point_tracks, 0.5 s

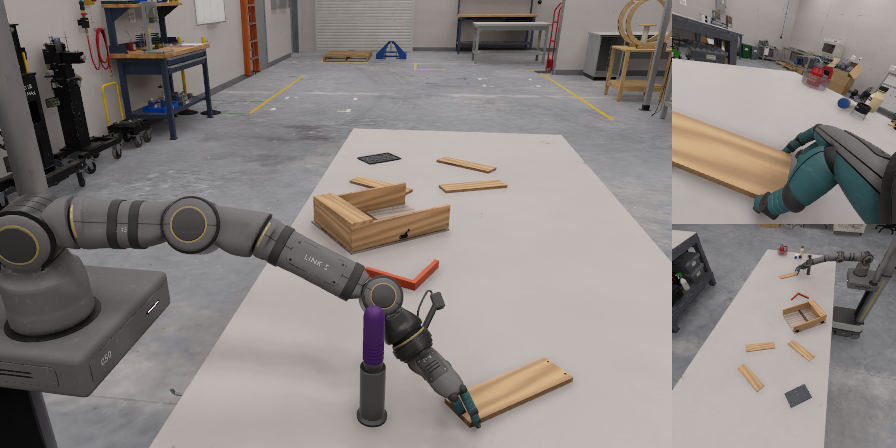R 200 287 832, 46 74 49, 32 38 -87, 40, tips 14 4 105, 13 74 105, 5 38 53. Base. Camera 607, -1 -92 -40
0: (434.6, 358.6, 0.773)
1: (452.7, 393.2, 0.858)
2: (473.0, 419.0, 0.806)
3: (0.014, 0.004, 0.105)
4: (0.013, 0.074, 0.105)
5: (0.005, 0.038, 0.053)
base: (0.000, 0.000, 0.000)

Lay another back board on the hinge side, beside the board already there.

0: (408.9, 343.3, 0.796)
1: (426.9, 379.4, 0.880)
2: (443.7, 395.8, 0.843)
3: (0.014, 0.015, 0.105)
4: (0.014, 0.065, 0.105)
5: (0.005, 0.038, 0.052)
